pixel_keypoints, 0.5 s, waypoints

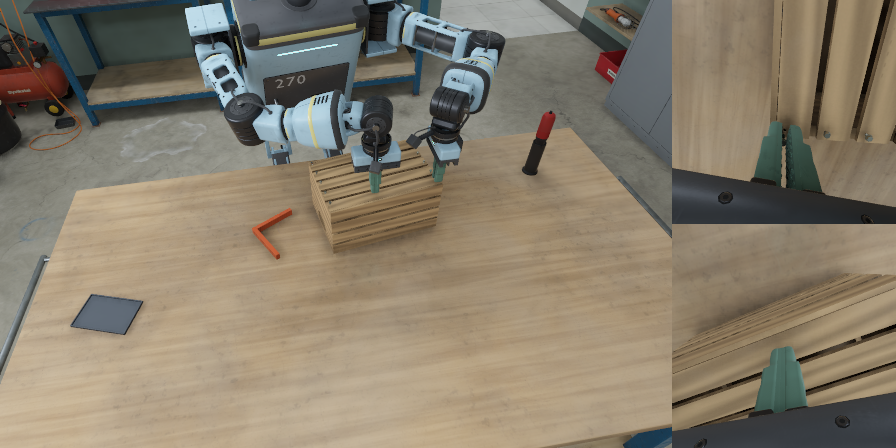R 99 -94 1105, 4 68 73, -99 14 -7, 0. L 265 -127 1131, 4 69 72, -14 -71 69, 6. Base. Camera 931, -4 -68 -73

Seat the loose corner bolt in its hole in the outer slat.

R539387500541443501534444500 L606371504598424501600431506 B500500500
